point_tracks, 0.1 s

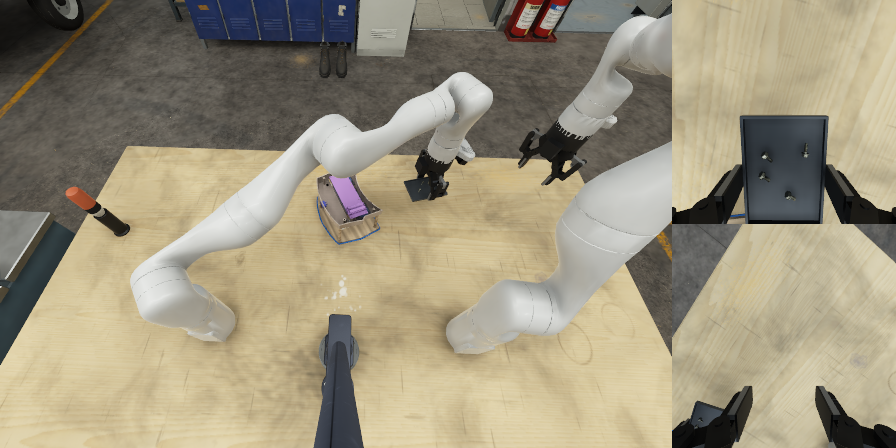R 519 -139 745, 0 51 86, 56 71 -42, 64. L 276 -118 880, -1 50 87, 23 84 -49, 78. Camera 810, 0 -51 -86
0: (567.3, 133.1, 0.642)
1: (521.6, 159.3, 0.763)
2: (549.6, 179.8, 0.727)
10: (437.7, 157.1, 0.776)
11: (431.6, 197.3, 0.856)
12: (419.3, 172.5, 0.904)

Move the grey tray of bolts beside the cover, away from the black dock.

0: (567.3, 133.1, 0.642)
1: (521.5, 159.3, 0.763)
2: (549.5, 179.8, 0.727)
10: (444.7, 172.6, 0.791)
11: (436.8, 209.1, 0.874)
12: (427.5, 187.0, 0.916)
